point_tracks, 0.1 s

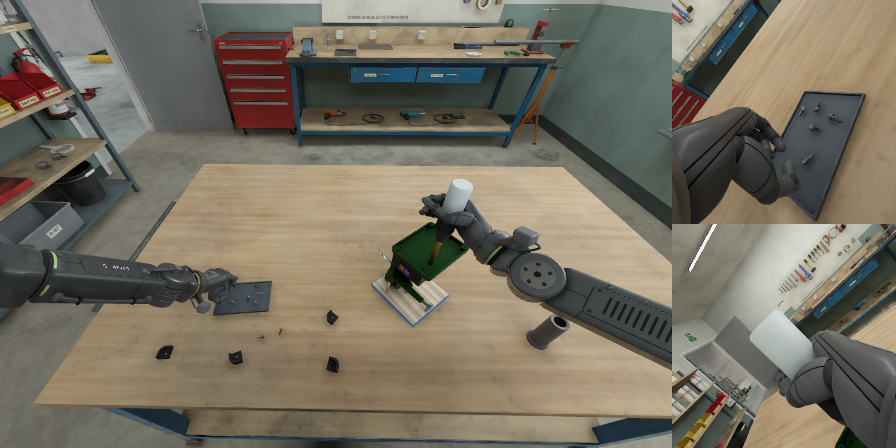R 172 -35 498, -94 -24 24, 34 -71 62, 0, tips 15 44 98, 17 47 105, 4 36 100, -10 42 103, -24 56 92. L -298 194 721, -1 72 69, -43 63 -65, 5, tips 15 -27 91, 15 -52 91, 5 -36 62, -8 -34 55, -18 -33 50. Base. Camera 672, 0 -72 -69
0: (494.6, 219.5, 0.469)
1: (425.1, 207.8, 0.492)
2: (426.5, 200.8, 0.504)
3: (0.015, 0.044, 0.098)
4: (0.017, 0.047, 0.105)
5: (0.004, 0.036, 0.100)
6: (-0.010, 0.042, 0.103)
7: (-0.024, 0.056, 0.092)
10: (212.4, 267.5, 0.638)
11: (223.0, 297.7, 0.713)
12: (229.4, 290.4, 0.729)
13: (0.015, -0.027, 0.091)
14: (0.015, -0.052, 0.091)
15: (0.005, -0.036, 0.062)
16: (-0.008, -0.034, 0.055)
17: (-0.018, -0.033, 0.050)
base: (0.000, 0.000, 0.000)

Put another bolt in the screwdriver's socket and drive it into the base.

0: (494.0, 220.4, 0.471)
1: (424.9, 208.3, 0.493)
2: (426.2, 201.4, 0.505)
3: (0.021, 0.071, 0.076)
4: (0.016, 0.019, 0.088)
6: (-0.010, 0.041, 0.103)
7: (-0.024, 0.055, 0.092)
10: (214.7, 269.9, 0.642)
11: (225.4, 299.7, 0.717)
12: (231.5, 292.2, 0.733)
14: (0.015, -0.053, 0.092)
